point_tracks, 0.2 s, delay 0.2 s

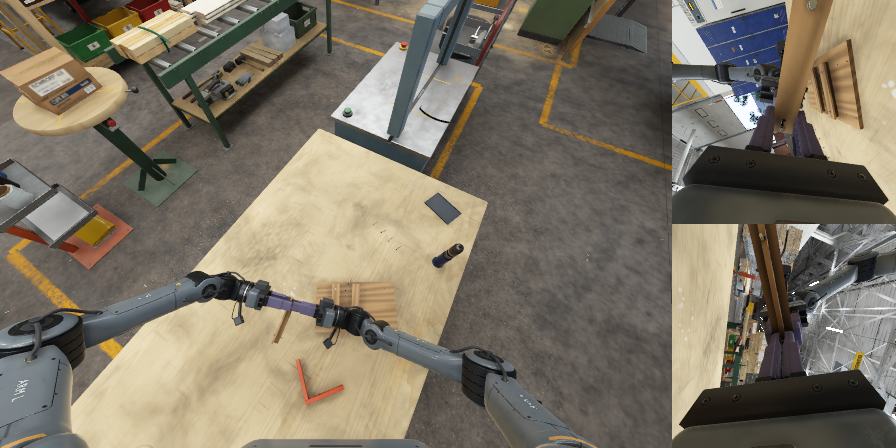R -128 265 725, -96 -28 -7, 6 3 -100, 6. L -154 257 724, 95 29 8, -8 -3 100, 28. Base. Head 0 64. Camera 930, 0 -44 -90
0: (330.9, 314.2, 0.733)
1: (295.8, 303.3, 0.738)
2: (294.9, 306.4, 0.713)
10: (250.8, 292.8, 0.714)
11: (288.4, 299.7, 0.747)
12: (286.4, 305.4, 0.700)
base: (0.000, 0.000, 0.000)
head: (0.002, 1.118)

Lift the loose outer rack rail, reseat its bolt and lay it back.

0: (328.1, 313.4, 0.731)
1: (292.9, 302.4, 0.736)
2: (291.9, 305.6, 0.709)
10: (253.8, 293.8, 0.713)
11: (290.7, 302.6, 0.732)
12: (289.9, 305.0, 0.712)
head: (0.004, 1.118)
